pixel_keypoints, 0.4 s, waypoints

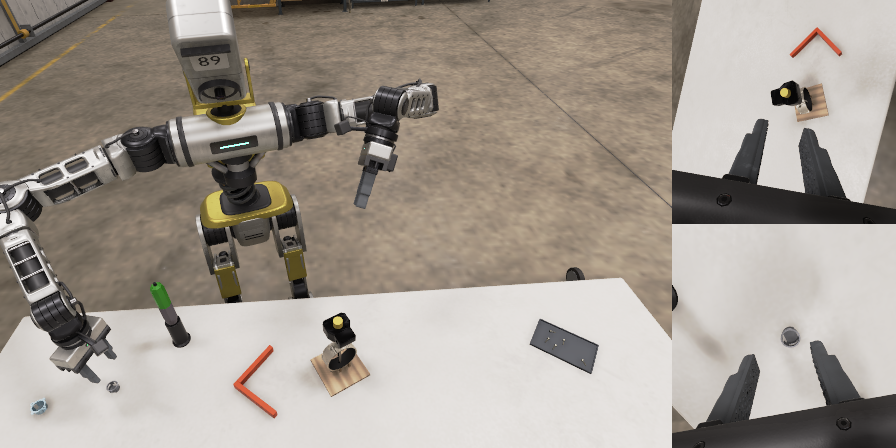R -543 331 924, 8 75 65, -22 65 -73, 49. L 52 -48 838, -28 95 13, -6 -16 99, 31. Base. Camera 944, -3 -76 -65

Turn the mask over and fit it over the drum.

R245681524278702523257746518 L540382500 B500500500
